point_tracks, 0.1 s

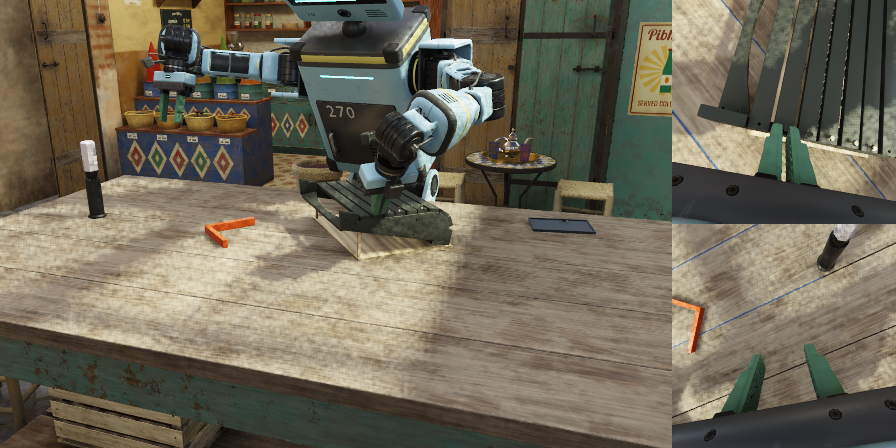R -450 -289 1648, -13 99 9, -86 -16 49, 44. L 92 -35 1304, -14 63 76, 94 -16 30, 6. Base. Camera 498, -1 -95 -32
0: (174.1, 72.3, 1.637)
1: (178.3, 117.8, 1.632)
2: (161.1, 116.1, 1.664)
10: (388.9, 167.7, 1.212)
11: (383.1, 205.9, 1.308)
12: (372.0, 207.7, 1.300)
base: (0.000, 0.000, 0.000)

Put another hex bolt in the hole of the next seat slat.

0: (174.1, 72.3, 1.637)
1: (178.3, 117.7, 1.633)
2: (161.1, 116.0, 1.664)
10: (389.4, 168.1, 1.213)
11: (382.2, 206.5, 1.307)
12: (373.6, 207.9, 1.301)
